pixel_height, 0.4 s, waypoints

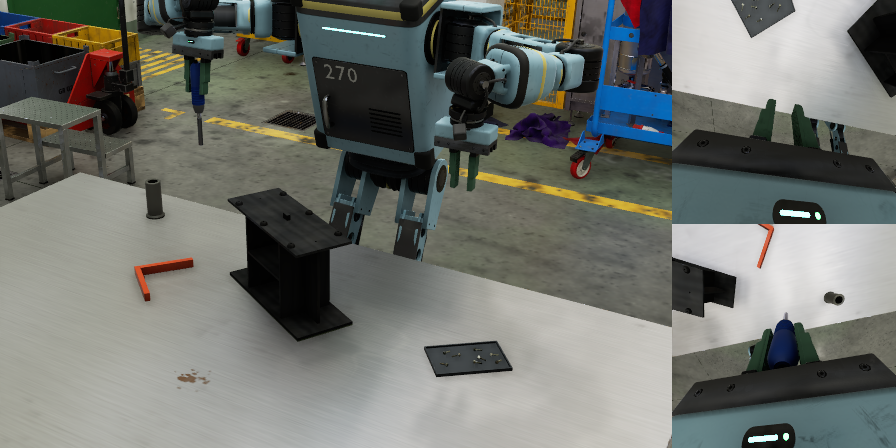R -314 593 1991, -7 99 -12, -86 0 50, 29. L 253 670 1622, 1 100 0, -87 0 50, 24. Base. Camera 966, 0 42 91, 100 -1 0

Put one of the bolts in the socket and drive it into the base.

R226080407500500500471 L462181297500500500500 B500500500
